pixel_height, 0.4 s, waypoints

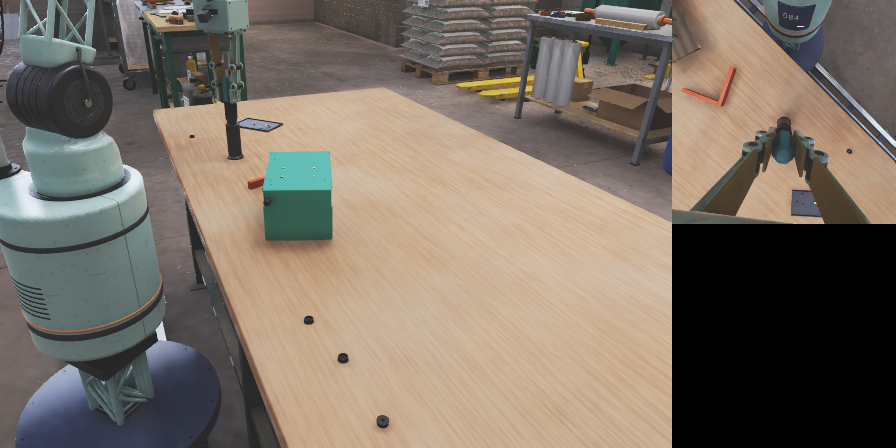R -294 349 1447, 0 100 -1, -85 0 52, 33. Base. Camera 538, 0 46 89, 100 0 0

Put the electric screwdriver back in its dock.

R228093185500500500487 B500500500
